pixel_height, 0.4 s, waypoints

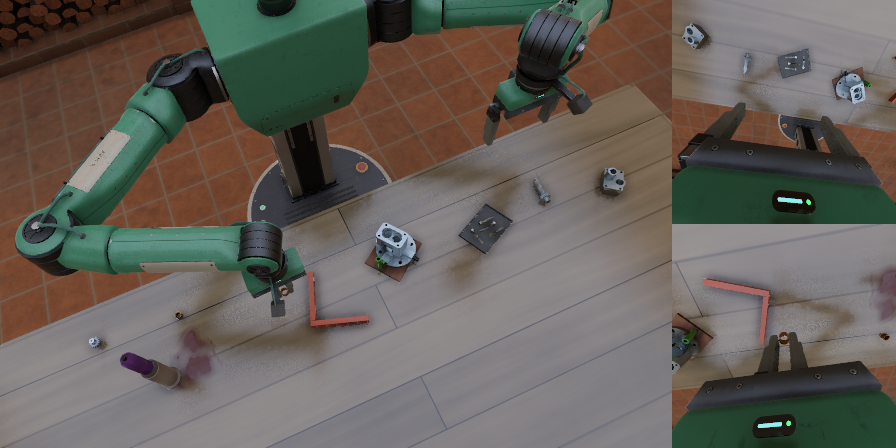R -197 927 331, 0 100 -1, -91 -1 -42, 15. L 276 744 578, 0 100 0, -92 0 -39, 110. Camera 1062, -8 88 46, 100 9 0

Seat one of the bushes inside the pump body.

R348245143501496499498 L516125318
